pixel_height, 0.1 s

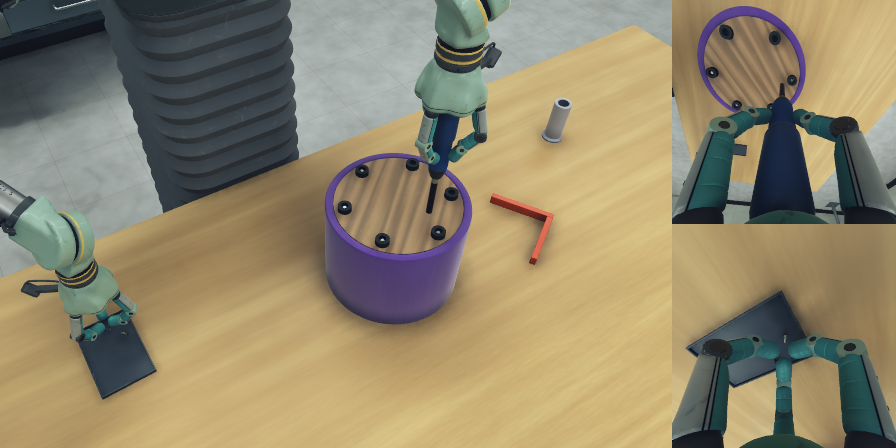R -403 947 578, 0 100 0, 44 0 90, 11, tips 0 -14 133, 12 7 133, -11 6 132. L 152 605 660, -2 100 -3, 97 1 -24, 21, tips 0 19 147, 19 -12 147, -12 -6 146. Base. Camera 973, 0 76 65, 100 0 0

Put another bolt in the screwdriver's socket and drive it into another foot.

R107324020500500500501t500500500i499500500m500500500 L439149368500500500485t500474484i471521478m528514478 B500500500
